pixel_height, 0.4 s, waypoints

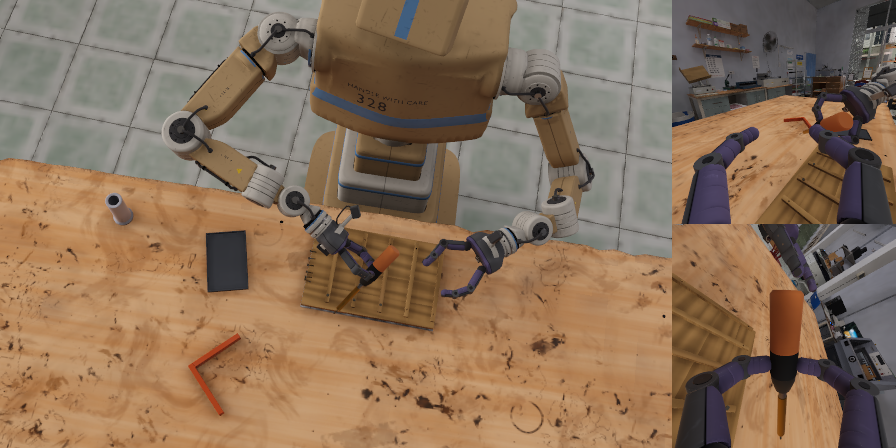R 118 1573 505, 75 32 -58, -14 -77 -62, 23, tips 0 -20 130, 0 20 130. L 248 1526 486, -88 0 -47, -47 0 88, 58, tips 0 38 146, 0 -37 147. Base. Camera 1742, 2 93 37, 100 -2 0

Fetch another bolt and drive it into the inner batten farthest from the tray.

R391281174522518461485t500511493i500483491 L437275216t500500500i500501500 B500500500
